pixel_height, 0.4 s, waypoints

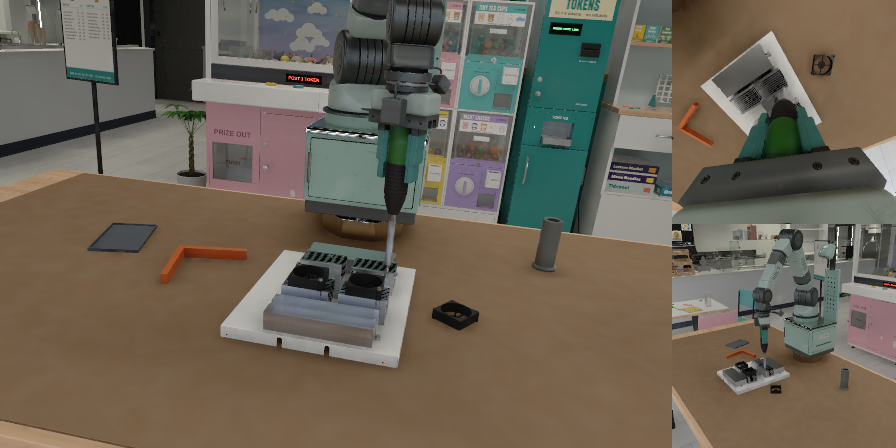R 110 196 829, 0 100 0, 83 0 -55, 37. Camera 428, 2 33 94, 100 -7 0

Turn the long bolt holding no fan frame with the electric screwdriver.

R397170233500483500463
